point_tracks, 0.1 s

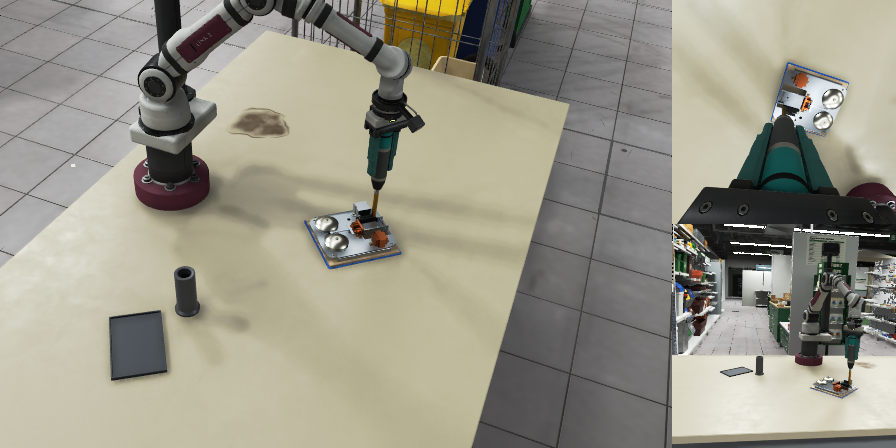R 94 -121 1555, -7 76 65, -84 30 -45, 33. Camera 1820, 7 -76 -64
0: (385.8, 117.6, 1.478)
1: (389.2, 162.6, 1.567)
2: (369.0, 169.2, 1.544)

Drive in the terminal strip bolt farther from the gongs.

0: (386.0, 117.0, 1.478)
1: (382.7, 164.1, 1.560)
2: (374.8, 166.6, 1.550)
